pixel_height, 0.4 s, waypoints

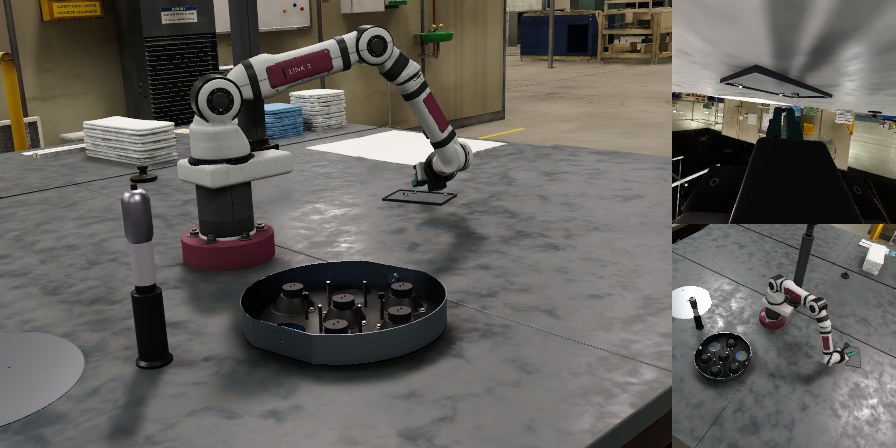R 172 392 1727, -20 40 89, -97 1 -23, 6. Camera 435, -1 27 96, 100 5 0

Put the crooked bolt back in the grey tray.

R418191017502502502499
